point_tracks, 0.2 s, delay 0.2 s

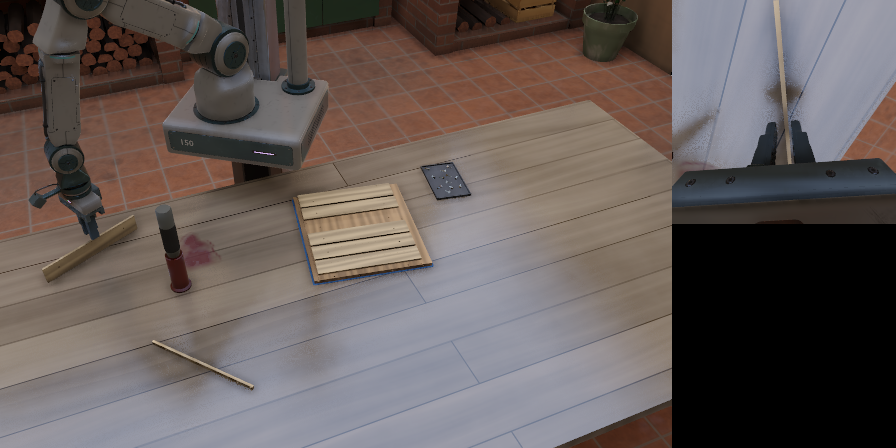R -578 17 1530, 0 75 67, -76 -43 49, 17. Base. Camera 1097, 0 -75 -66
0: (76.1, 190.5, 1.450)
1: (94.2, 233.7, 1.521)
2: (85.3, 226.8, 1.539)
base: (0.000, 0.000, 0.000)

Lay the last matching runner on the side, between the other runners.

0: (79.9, 202.1, 1.475)
1: (97.5, 244.0, 1.546)
2: (88.8, 237.1, 1.564)
